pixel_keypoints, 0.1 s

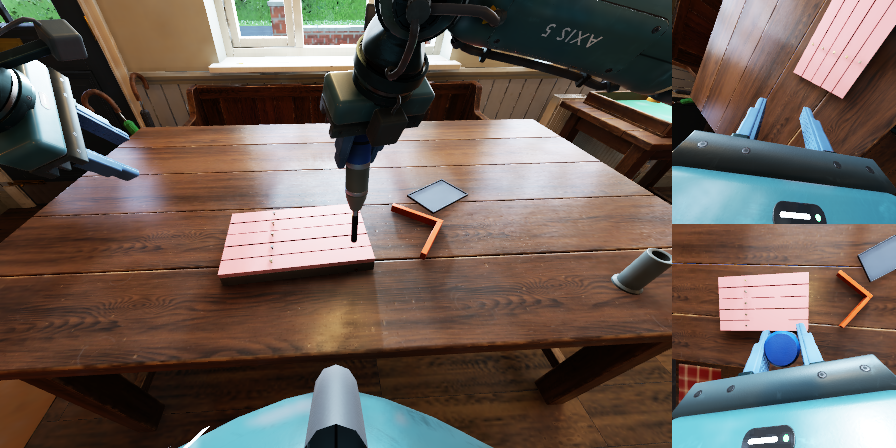R 28 -98 381, -16 38 91, 94 -21 26, 35. L -298 -97 369, 11 15 98, 38 91 -18, 48. Base. Head 0 42. Camera 452, 0 -74 -67

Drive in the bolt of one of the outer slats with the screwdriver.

R497291509468400505494392503 L170318499291427499280363499 E500501
